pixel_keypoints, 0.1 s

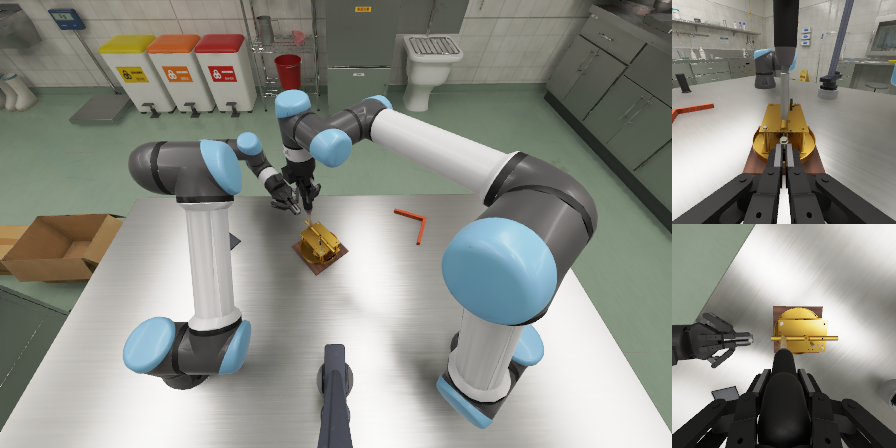R -91 -93 792, 1 59 81, 64 61 -46, 35. L -152 -56 972, 63 73 -28, -77 51 -38, 3. Camera 856, 0 -60 -80

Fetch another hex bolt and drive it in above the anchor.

R464407503465447500474460506 L440443500457477502460475498
